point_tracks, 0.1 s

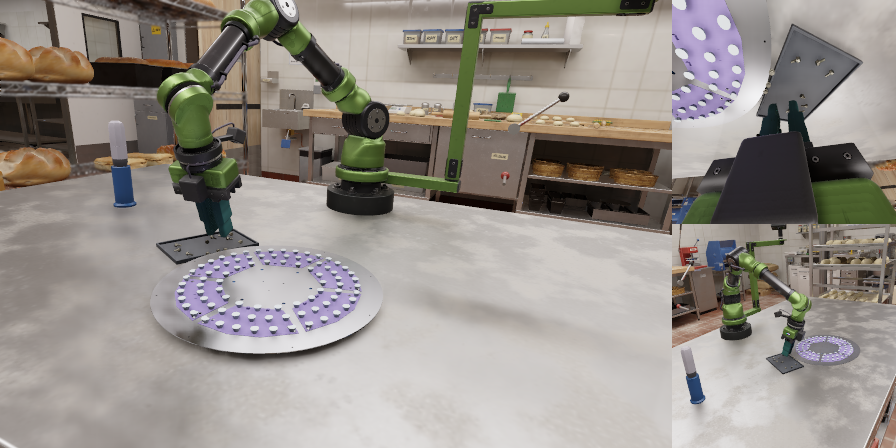R -202 4 684, 4 81 59, -96 -13 24, 16. Camera 263, 5 -95 -30
0: (201.3, 162.7, 0.613)
1: (227.1, 226.7, 0.680)
2: (208.7, 223.9, 0.688)

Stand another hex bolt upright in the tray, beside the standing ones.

0: (199.9, 168.6, 0.607)
1: (222.1, 222.7, 0.695)
2: (201.3, 222.0, 0.693)
